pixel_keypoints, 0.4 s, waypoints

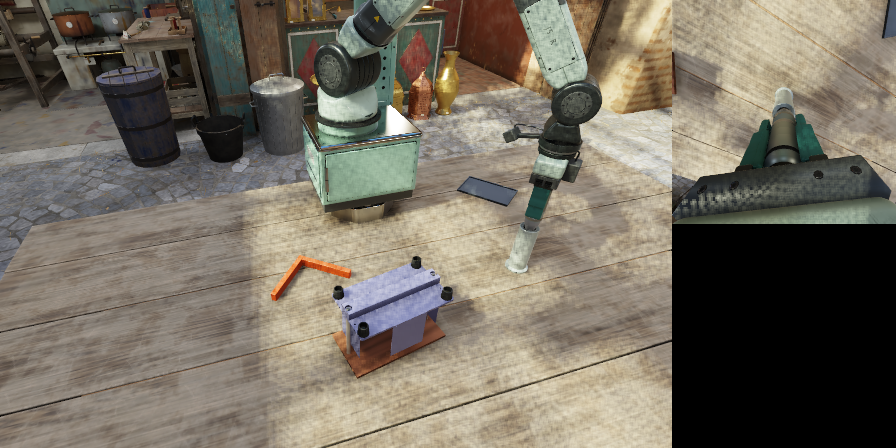R 410 -35 779, 2 80 60, 58 -50 64, 33. Camera 618, -3 -80 -60

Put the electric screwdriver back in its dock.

R716398505696480518698473491
